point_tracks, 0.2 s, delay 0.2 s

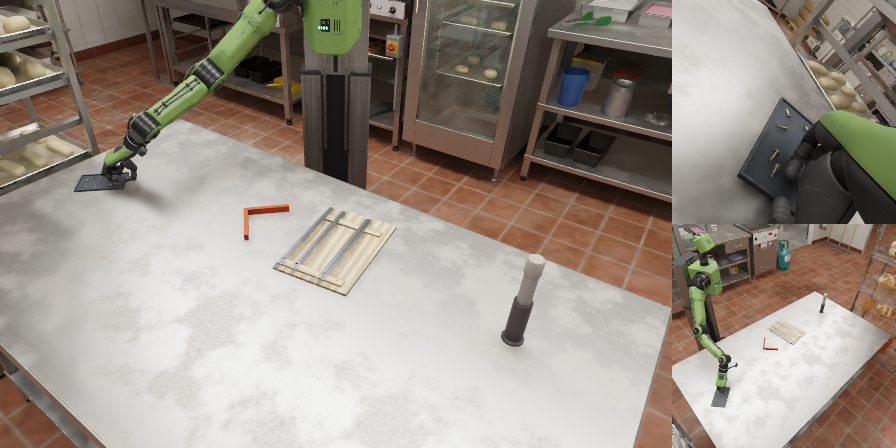R -687 -137 1613, -8 74 67, -99 2 -13, 10, tips 18 29 107, 18 64 108, 7 43 74, -10 40 66. Base. Camera 845, 0 -81 -59
0: (112.9, 149.1, 1.533)
1: (126.0, 180.4, 1.615)
2: (116.2, 180.4, 1.611)
3: (0.018, 0.029, 0.107)
4: (0.018, 0.064, 0.108)
5: (0.007, 0.043, 0.074)
6: (-0.010, 0.040, 0.066)
base: (0.000, 0.000, 0.000)

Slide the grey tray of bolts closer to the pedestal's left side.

0: (111.1, 144.5, 1.520)
1: (123.6, 176.0, 1.603)
2: (114.9, 175.9, 1.600)
3: (0.017, 0.033, 0.106)
4: (0.018, 0.063, 0.108)
5: (0.006, 0.044, 0.074)
6: (-0.010, 0.041, 0.065)
